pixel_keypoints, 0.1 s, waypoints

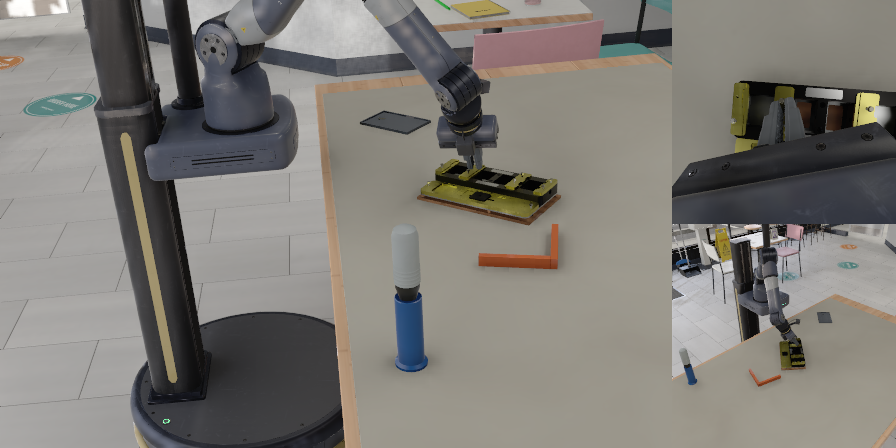R 279 -125 1791, 26 55 79, 94 2 -33, 6. Base. Camera 763, -8 -89 -44

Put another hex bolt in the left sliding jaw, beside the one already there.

R627348500631405499641405500 B500501500
